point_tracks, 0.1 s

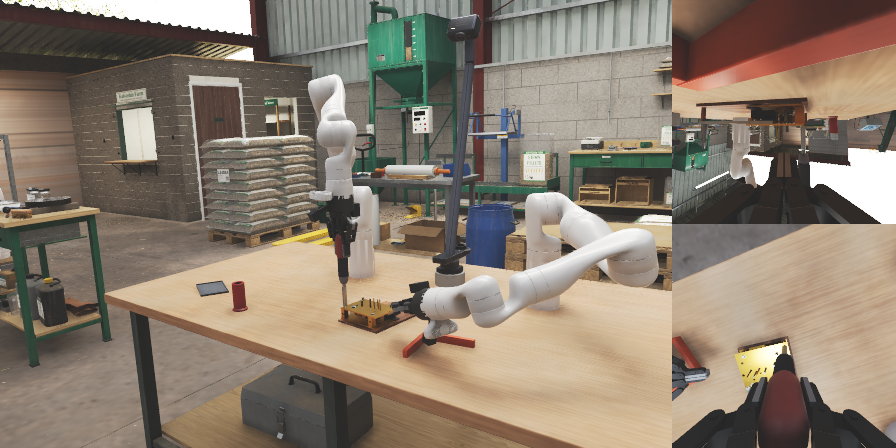R 17 64 1466, 5 98 17, -51 -12 85, 35. L 161 209 1352, -47 16 87, -86 13 -49, 0. Camera 1297, -5 -98 -18
0: (339.2, 203.2, 1.446)
1: (346.5, 247.9, 1.442)
2: (336.1, 244.7, 1.490)
10: (427.2, 303.3, 1.248)
11: (394.9, 305.6, 1.348)
12: (401.2, 304.0, 1.357)

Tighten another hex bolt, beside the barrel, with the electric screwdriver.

0: (338.9, 205.7, 1.448)
1: (345.5, 249.9, 1.449)
2: (337.0, 247.2, 1.488)
